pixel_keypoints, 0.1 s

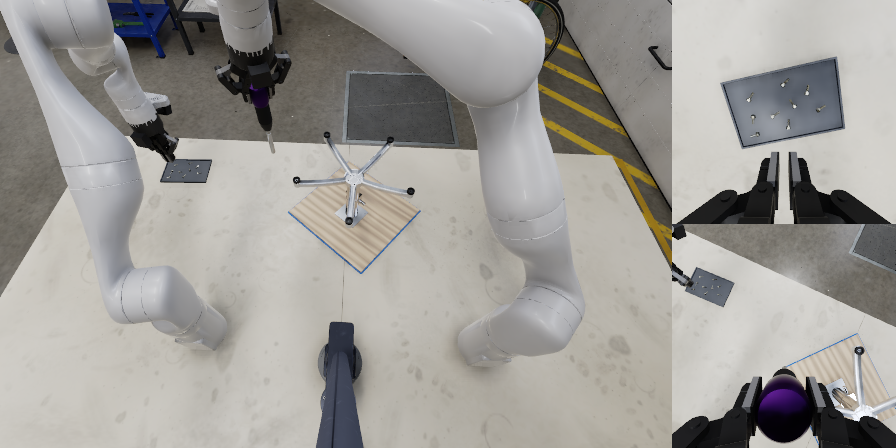R -155 -266 628, -13 21 97, 93 -33 20, 37. L -501 -206 935, 0 51 86, 97 19 -11, 8. Camera 1570, 0 -51 -86

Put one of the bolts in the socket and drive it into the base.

R414231498410304500433295497 L312349504339396505326395503
